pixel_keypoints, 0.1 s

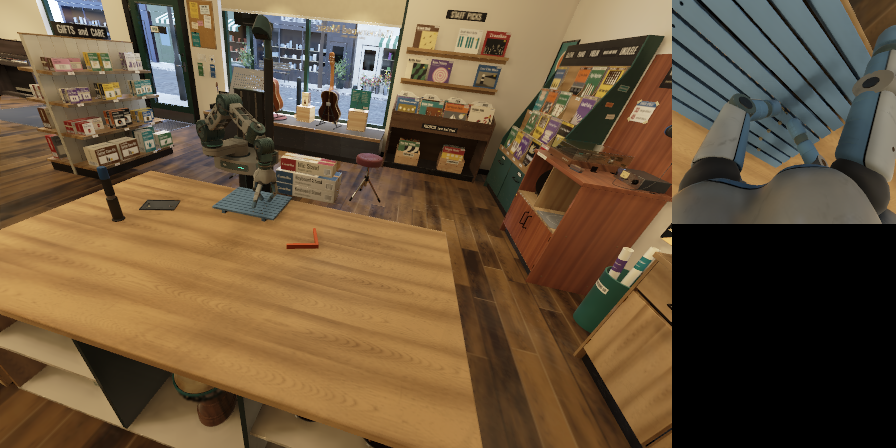R -352 -129 1398, -10 86 51, 97 20 -14, 18, tips 0 -18 157, 124 0 138, 0 19 157, -124 0 138. Base. Camera 695, 10 -85 -51

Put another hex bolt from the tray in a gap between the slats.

R427425488423458489432461488t500500500i500500500m500500501r500500499 B500500500
